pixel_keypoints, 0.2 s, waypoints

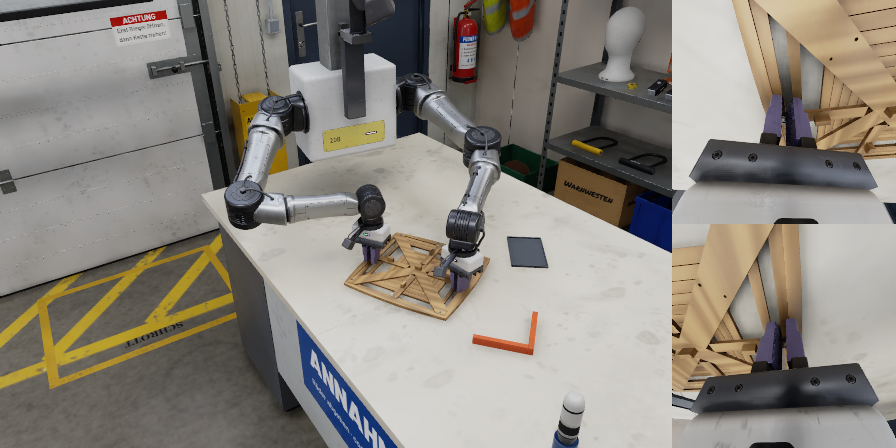R 100 90 1550, 6 86 51, -88 -20 44, 10. L 318 153 1418, 6 86 51, -60 -38 70, 10. Base. Camera 896, -6 -86 -51

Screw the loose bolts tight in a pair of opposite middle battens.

R537491499545545506532548493 L631530496621590489636588503 B500500500
